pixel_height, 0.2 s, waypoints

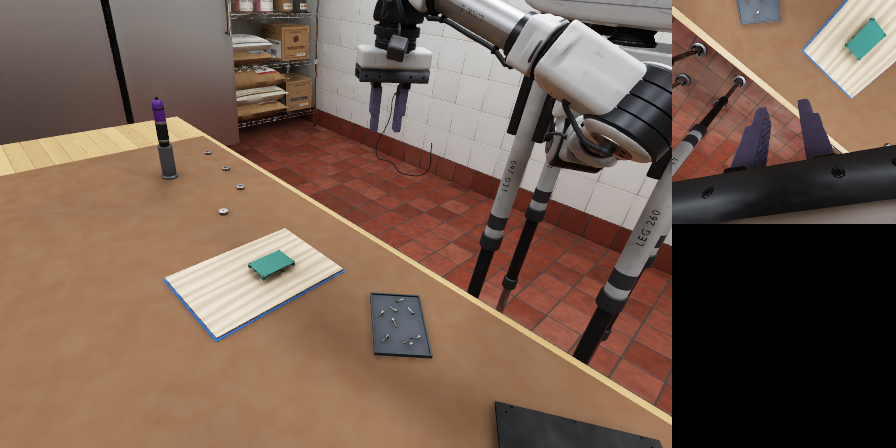R 97 212 679, 0 100 1, -99 0 -13, 29. Base. Camera 529, 3 52 85, 100 -6 0

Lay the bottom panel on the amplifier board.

R389135315500472500500 B500500500
